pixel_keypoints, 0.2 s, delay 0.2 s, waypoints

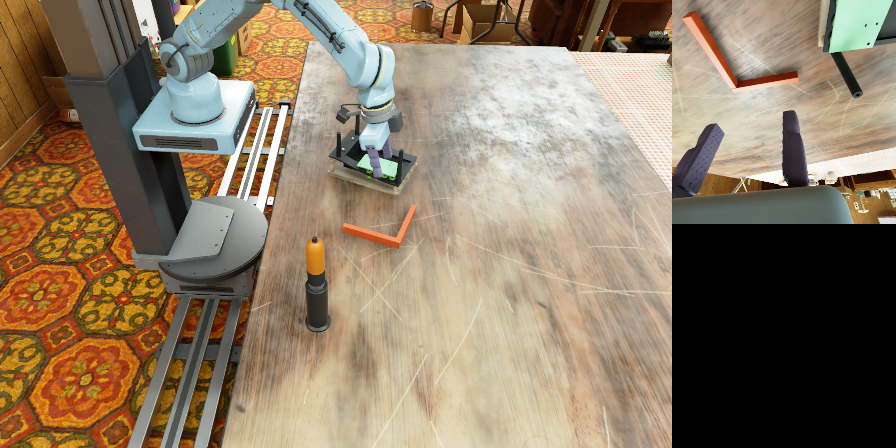R 108 -150 1014, 23 77 60, 36 -64 68, 62. Base. Camera 1508, 0 -72 -69

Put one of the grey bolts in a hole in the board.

R544284539556372546549342547 B500500500
